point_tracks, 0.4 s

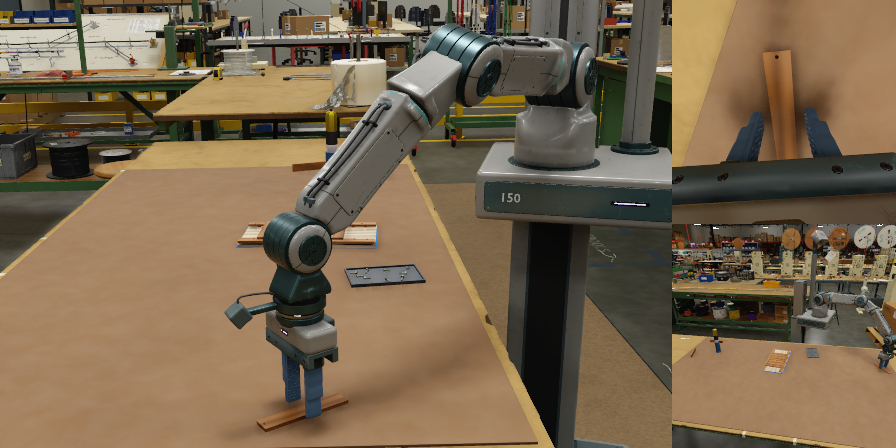R -45 238 1052, 2 96 28, -55 -22 80, 42. Base. Camera 547, -2 -96 -28
0: (299.1, 316.9, 1.019)
1: (314.1, 408.3, 1.027)
2: (290.2, 389.7, 1.077)
base: (0.000, 0.000, 0.000)

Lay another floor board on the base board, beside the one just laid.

0: (299.0, 319.9, 1.020)
1: (314.0, 411.2, 1.029)
2: (290.1, 392.4, 1.079)
